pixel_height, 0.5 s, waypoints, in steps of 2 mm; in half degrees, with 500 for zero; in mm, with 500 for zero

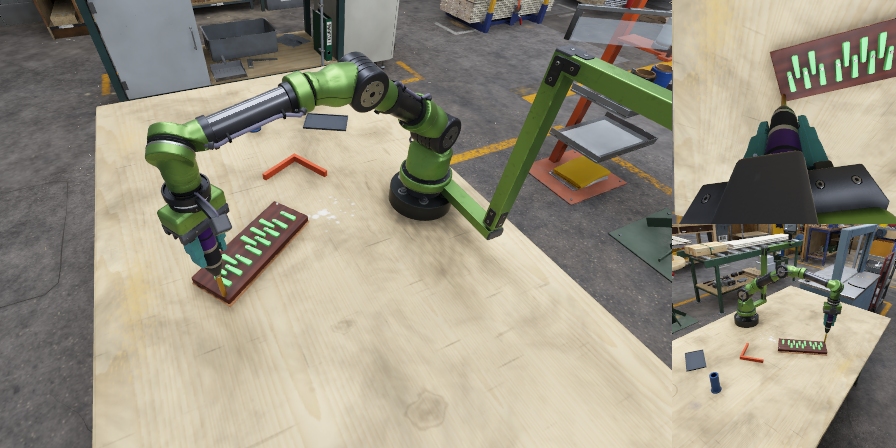R -223 504 419, -1 100 0, 56 1 83, 37. Camera 1430, 1 72 70, 100 -1 0

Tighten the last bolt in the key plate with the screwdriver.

R208251462500500500490
